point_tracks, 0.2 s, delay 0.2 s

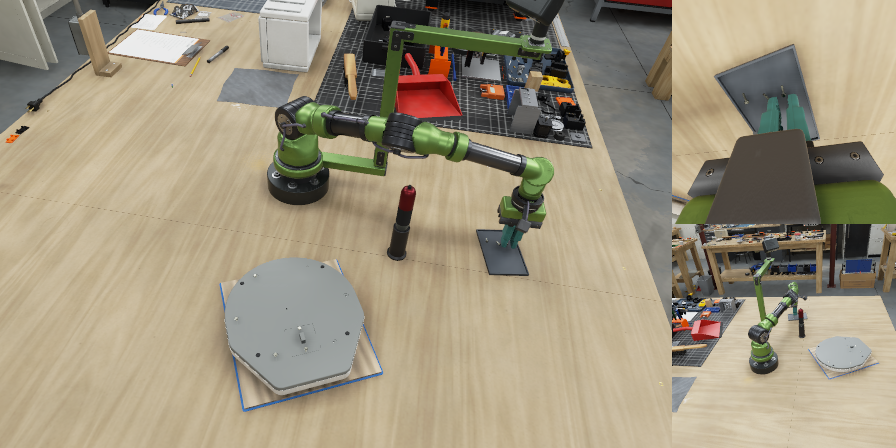R 428 42 1221, -4 71 70, 99 13 -7, 12. Camera 896, 5 -71 -70
0: (523.3, 204.0, 1.137)
1: (501.7, 239.0, 1.223)
2: (514.8, 240.8, 1.220)

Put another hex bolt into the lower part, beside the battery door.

0: (523.4, 207.6, 1.144)
1: (501.9, 242.4, 1.229)
2: (514.9, 243.9, 1.227)
